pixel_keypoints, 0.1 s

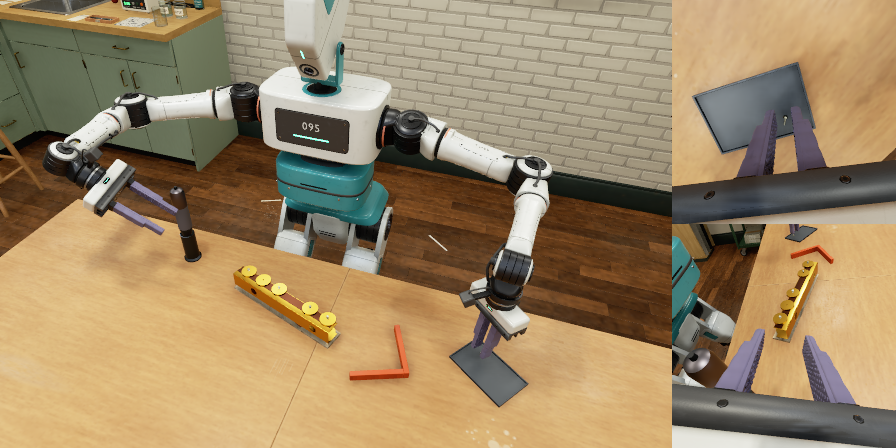R -409 -9 1065, 81 53 26, -33 78 -54, 50. L 333 282 1015, -2 77 64, -42 -58 69, 20. Base. Camera 895, 2 -77 -64

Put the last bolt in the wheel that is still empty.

R283452500337476500322510500 L656633502638672502648694501 B500500500
